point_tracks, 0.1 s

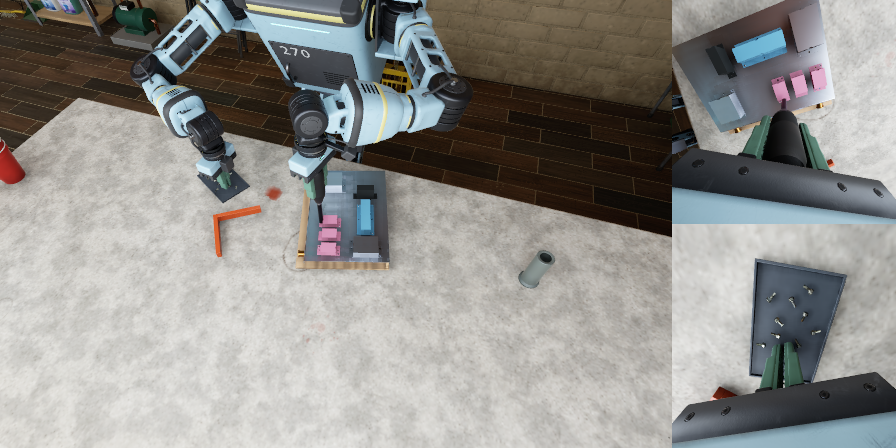R -330 -122 1147, 2 59 81, 44 -73 52, 4. L -45 -88 908, 4 60 80, -55 68 -48, 37. Base. Camera 857, -3 -59 -81
0: (213.6, 152.7, 1.050)
1: (222.1, 185.0, 1.140)
2: (226.9, 179.5, 1.153)
10: (311.3, 147.6, 0.812)
11: (308.9, 193.7, 0.894)
12: (322.8, 178.3, 0.921)
base: (0.000, 0.000, 0.000)

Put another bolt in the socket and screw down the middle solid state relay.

0: (213.7, 153.2, 1.050)
1: (222.7, 185.0, 1.142)
2: (226.6, 180.4, 1.152)
10: (311.7, 149.1, 0.814)
11: (310.3, 193.4, 0.899)
12: (321.7, 180.7, 0.922)
